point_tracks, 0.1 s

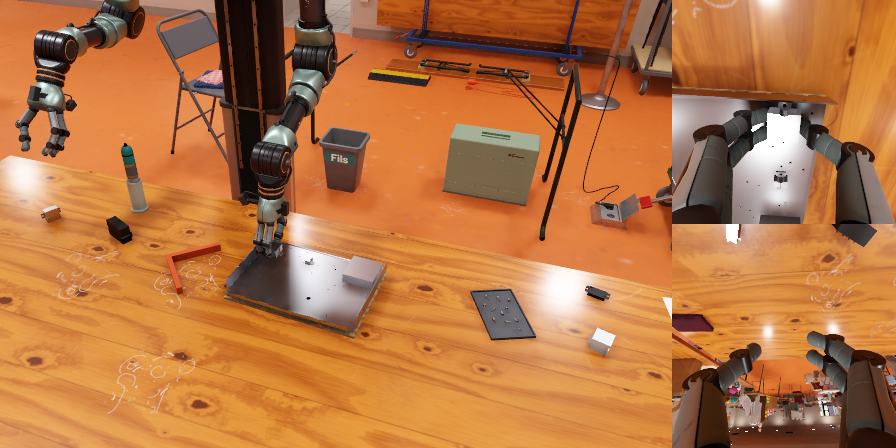R -691 -178 1250, -19 98 2, 95 19 -25, 50, tips 0 -34 146, 12 33 146, -12 33 147. L -154 54 1312, -5 83 55, 38 -50 78, 29, tips 0 23 145, 12 -23 146, -12 -23 146. Base. Camera 827, 2 -82 -57
0: (46.4, 95.2, 1.248)
1: (24.8, 143.8, 1.259)
2: (49.4, 148.6, 1.242)
3: (0.000, -0.034, 0.146)
4: (0.012, 0.033, 0.146)
5: (-0.012, 0.033, 0.147)
10: (270.7, 203.0, 1.246)
11: (276.3, 239.9, 1.331)
12: (267.0, 250.4, 1.293)
13: (0.000, 0.023, 0.145)
14: (0.012, -0.023, 0.146)
15: (-0.012, -0.023, 0.146)
base: (0.000, 0.000, 0.000)

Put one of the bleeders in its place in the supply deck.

0: (46.4, 95.2, 1.248)
1: (24.9, 143.9, 1.259)
2: (49.3, 148.6, 1.242)
3: (0.000, -0.035, 0.146)
10: (271.0, 203.7, 1.248)
11: (275.2, 242.3, 1.327)
12: (268.7, 249.5, 1.300)
13: (0.000, 0.008, 0.140)
14: (0.012, -0.011, 0.142)
15: (-0.012, -0.010, 0.143)
